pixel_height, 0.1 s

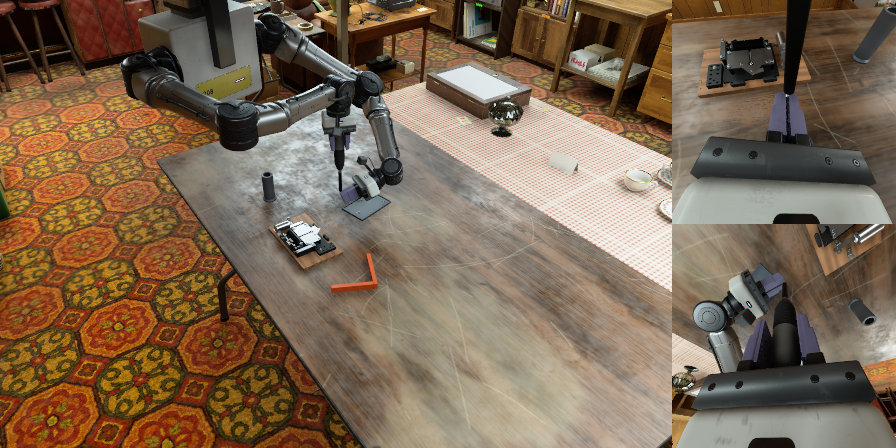R -8 796 1408, 1 100 0, -99 1 -14, 32. L 8 995 1419, -89 32 -32, -29 15 95, 2. Base. Camera 1083, -1 62 79, 100 2 0

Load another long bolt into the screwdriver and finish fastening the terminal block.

R339143288501500501468 L344195089515500505498 B500500500
